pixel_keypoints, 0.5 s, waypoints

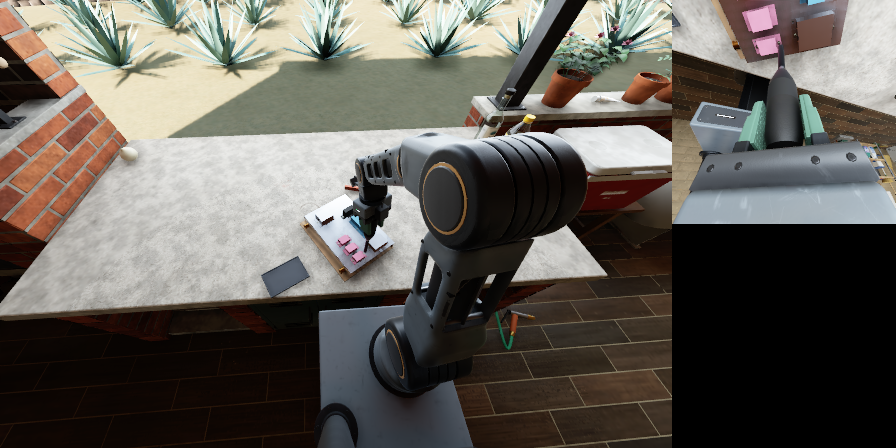R 106 2 662, 10 69 71, 81 -47 34, 37. Base. Head -4 54. Camera 764, 0 -59 -81

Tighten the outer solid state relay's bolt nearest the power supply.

R533454508530504517536499497 B500500500 E499500
